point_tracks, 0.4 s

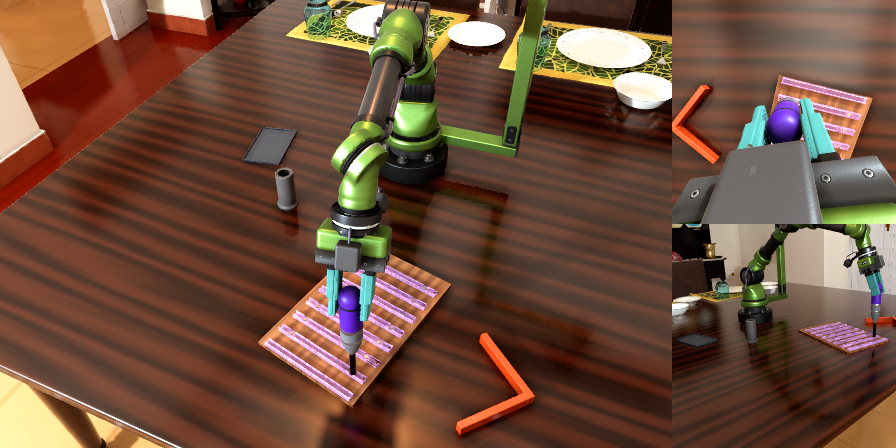R 20 118 806, -5 92 38, -97 -14 21, 35. Camera 819, -4 -74 -68
0: (354.1, 228.2, 0.760)
1: (367.9, 308.9, 0.801)
2: (330.1, 302.4, 0.812)

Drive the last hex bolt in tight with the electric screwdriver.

0: (354.4, 230.5, 0.763)
1: (355.7, 308.6, 0.807)
2: (342.1, 306.1, 0.811)
